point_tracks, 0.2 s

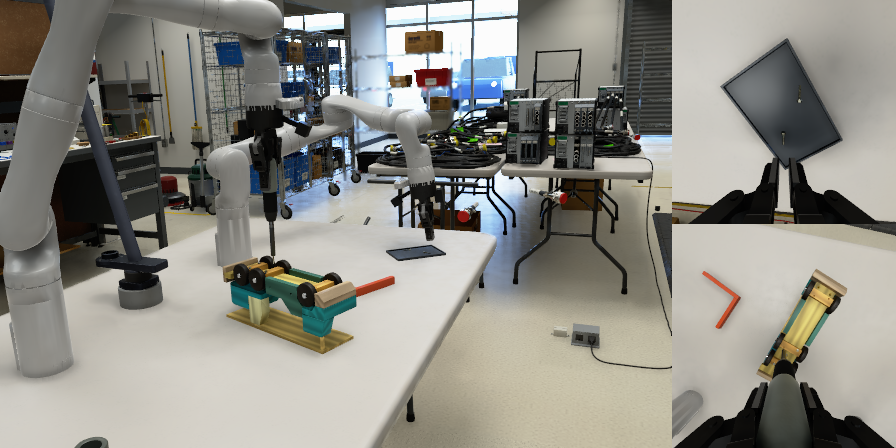R -140 -97 1244, 3 97 24, -23 24 -94, 35. L 268 21 1720, 18 96 20, 27 -24 93, 10. Camera 509, -4 -97 -24
0: (263.8, 117.6, 1.215)
1: (271.6, 174.0, 1.270)
2: (262.7, 178.5, 1.219)
10: (422.3, 189.3, 1.696)
11: (429.1, 228.9, 1.734)
12: (427.8, 231.5, 1.706)

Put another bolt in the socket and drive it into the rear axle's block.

0: (263.8, 117.2, 1.215)
1: (270.9, 174.0, 1.266)
2: (263.5, 177.7, 1.223)
